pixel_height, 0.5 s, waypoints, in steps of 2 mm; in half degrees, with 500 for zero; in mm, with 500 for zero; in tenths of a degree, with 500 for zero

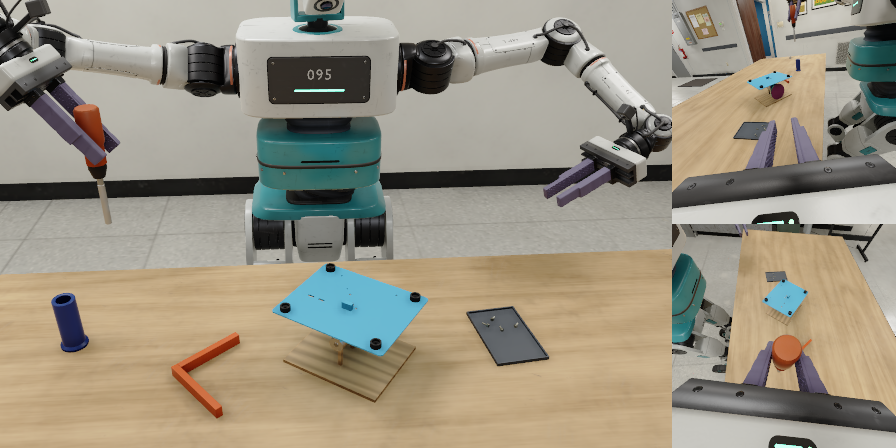R -355 369 877, 63 77 -8, -13 0 -99, 37. L 437 558 1093, -85 36 -38, -41 0 91, 28. Base. Camera 1503, 0 50 87, 100 0 0

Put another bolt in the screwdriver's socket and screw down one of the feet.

R085141567500508499491 L551202472500508500500 B500500522
